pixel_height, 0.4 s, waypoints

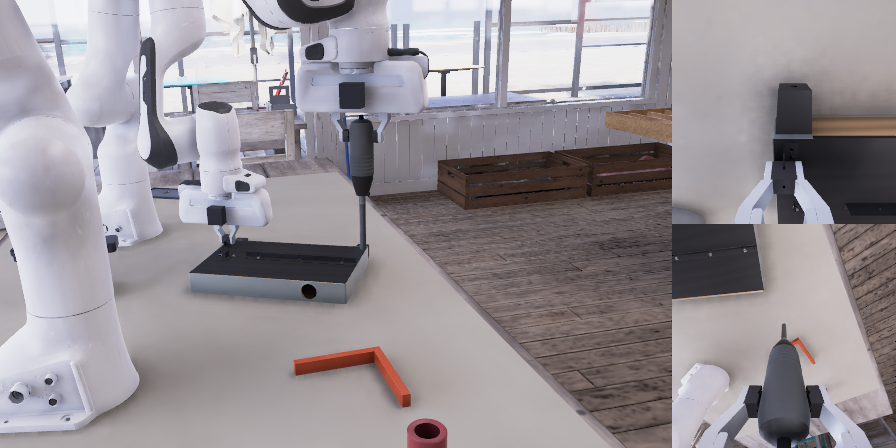R 34 164 948, 0 100 0, 94 0 -34, 38. L -249 432 1260, 0 100 0, 97 0 -25, 0. Camera 486, -1 31 95, 100 4 0

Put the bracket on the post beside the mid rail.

R361132323500500500462 L226237053500500499515
